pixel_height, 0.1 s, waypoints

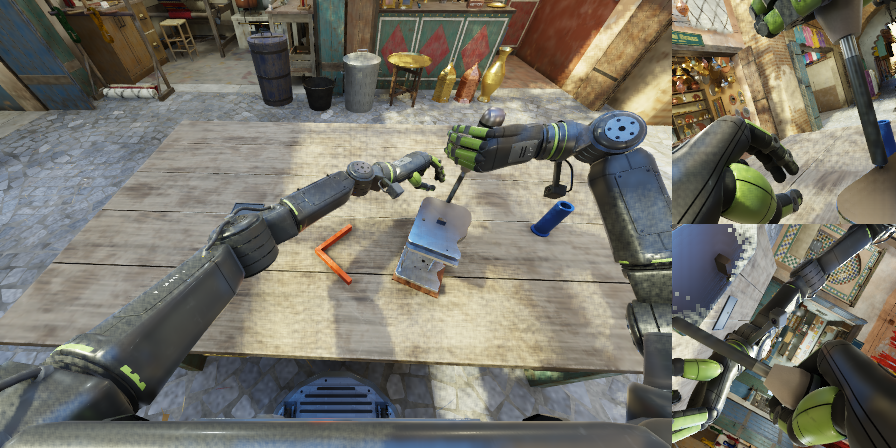R 235 274 433, -57 26 78, -80 5 -60, 0, tips 15 42 123, 21 49 124, 5 42 122, -12 47 122, -27 54 109. L 260 413 488, 75 66 6, -55 66 -51, 13, tips 15 -33 125, 24 -60 126, 6 -61 125, -10 -41 66, -21 -39 59. Base. Head 0 50. Camera 557, 0 77 64, 100 0 0

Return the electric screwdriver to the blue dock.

R450146283501499500500t505525489i498477487m500498499r500500500l500500500 L434181145500500500499t500500500i500500500m500501501r500500500l500500499 B500500500 E502500
